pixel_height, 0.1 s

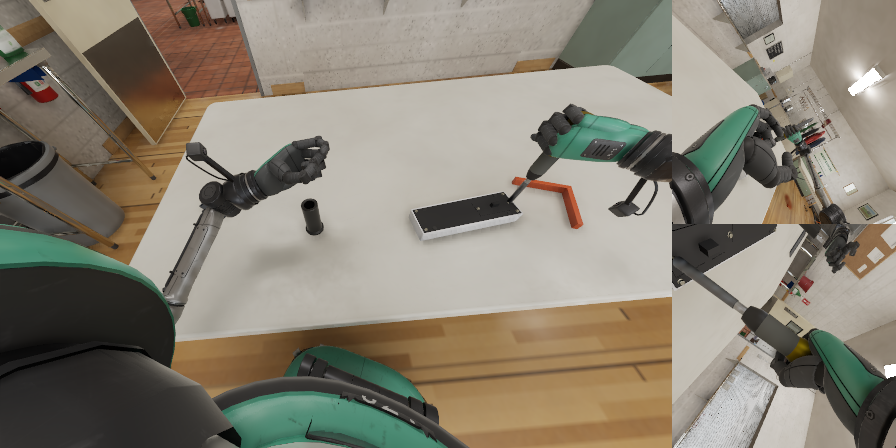R 409 279 427, -1 7 100, -100 6 -1, 0, tips 35 62 103, 20 36 71, 6 35 70, -9 31 65, -21 30 63. L -35 251 308, 87 -27 -41, -41 5 -91, 15, tips 18 -26 107, 18 -68 108, 6 -44 74, -9 -41 66, -21 -39 59. Base. Head 20 46. Camera 486, -5 82 57, 100 6 0

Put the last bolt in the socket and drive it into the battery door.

R544123206500500500500t499503499i501508485m500510485r498513489l499509485 L323160235t500500500i500500500m500500500r500500500l500500500 B500500500 E500500
